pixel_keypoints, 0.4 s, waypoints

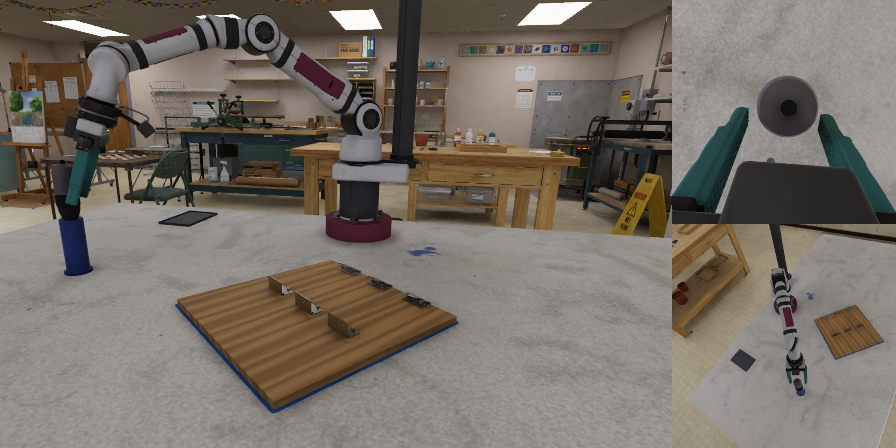R -473 -55 750, -33 93 15, -31 -25 92, 62. Camera 295, 2 -97 -26

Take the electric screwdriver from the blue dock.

R246377497223478497237464497
